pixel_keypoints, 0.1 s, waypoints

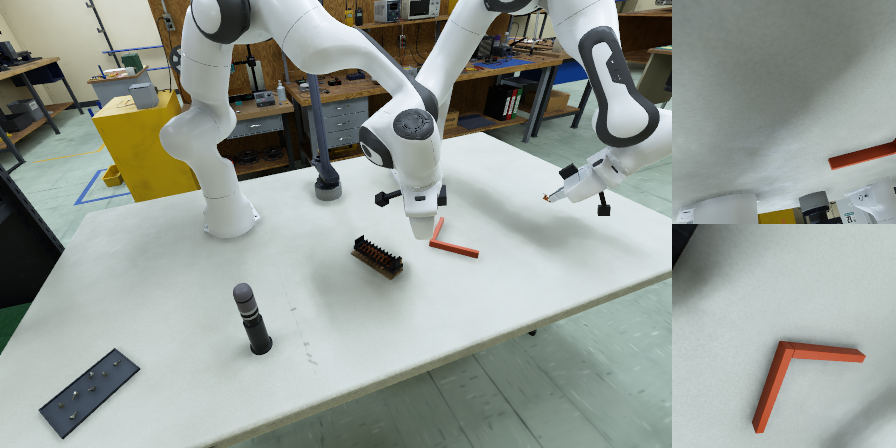R 216 -30 765, 30 51 81, 12 -86 50, 12. L 611 -75 869, -58 52 63, -55 32 -77, 1. Camera 1360, -7 -81 -59

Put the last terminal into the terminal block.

R590429495597479498591464500 L753417490705458491705456484
